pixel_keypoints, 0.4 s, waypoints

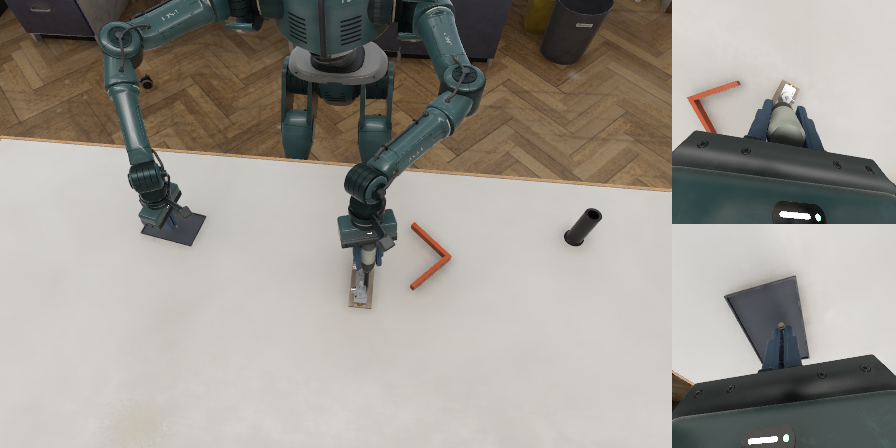R -429 0 1175, -6 49 87, -30 82 -48, 3. L 68 78 957, 7 72 69, -99 15 -5, 32. Base. Camera 1035, -3 -52 -86

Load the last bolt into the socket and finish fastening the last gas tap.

R346458485368497480366504483 L530495506526556507536555505
